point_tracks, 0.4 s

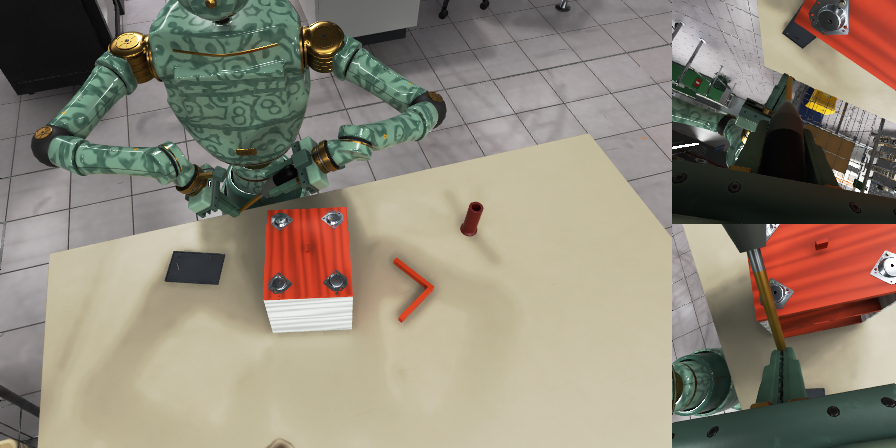R -244 -32 1219, 54 46 70, 6 82 -58, 2. L -140 -92 1140, -87 38 33, 24 89 -39, 36. Base. Camera 1219, -2 -58 -82
0: (196.2, 183.8, 1.135)
1: (233.2, 205.8, 1.226)
2: (232.7, 213.2, 1.213)
10: (318.4, 159.6, 1.101)
11: (274.9, 192.8, 1.129)
12: (270.2, 171.5, 1.151)
base: (0.000, 0.000, 0.000)

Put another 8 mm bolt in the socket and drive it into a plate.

0: (195.8, 185.1, 1.133)
1: (233.0, 204.9, 1.228)
2: (232.4, 216.3, 1.208)
10: (318.5, 159.0, 1.100)
11: (274.8, 190.8, 1.130)
12: (270.7, 173.2, 1.148)
